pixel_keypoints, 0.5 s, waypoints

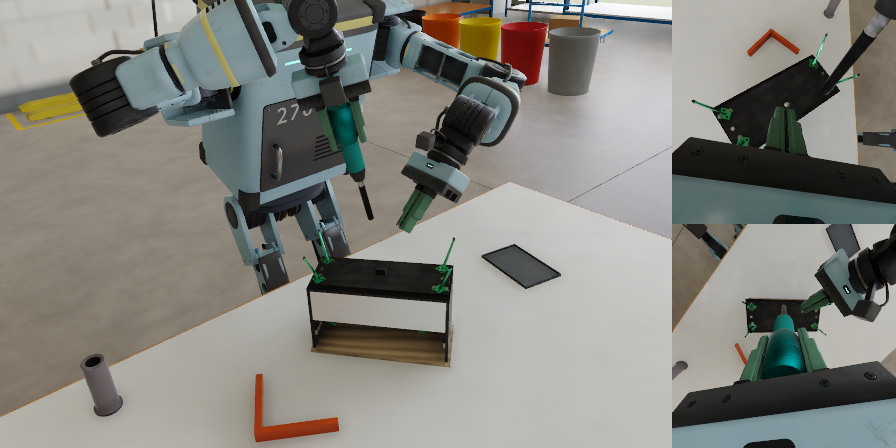R 18 -138 910, 26 78 57, 96 -25 -11, 36. L 123 0 996, -51 86 7, -52 -37 77, 2. Base. Camera 716, -7 -88 -48

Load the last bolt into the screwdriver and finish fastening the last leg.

R525282508551371517562363518 L653386566619468563625473568
